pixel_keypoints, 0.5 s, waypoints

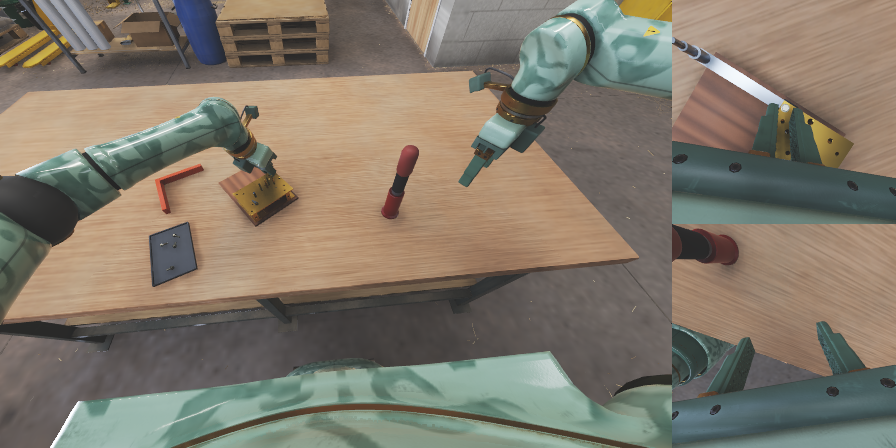R 287 -110 457, 0 53 85, 74 -57 36, 70. L -190 -152 631, 16 21 96, 89 40 -24, 14. Base. Camera 508, 0 -54 -84

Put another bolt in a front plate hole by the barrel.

R678335501 L401367434434411444420402449
